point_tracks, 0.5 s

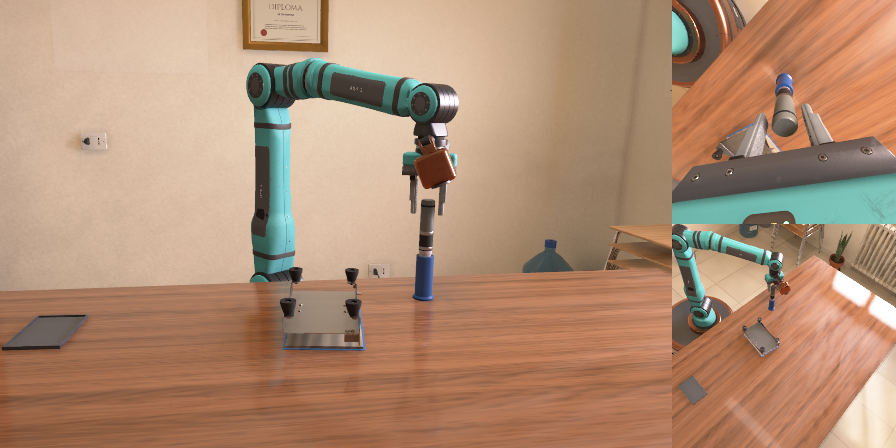R 200 -34 1211, -2 98 20, 96 7 -26, 48. Base. Camera 418, 2 -98 -21
0: (429.3, 152.5, 1.187)
1: (410.8, 206.6, 1.220)
2: (442.1, 208.6, 1.202)
base: (0.000, 0.000, 0.000)

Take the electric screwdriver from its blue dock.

0: (427.6, 171.8, 1.196)
1: (409.3, 225.0, 1.229)
2: (440.4, 227.3, 1.211)
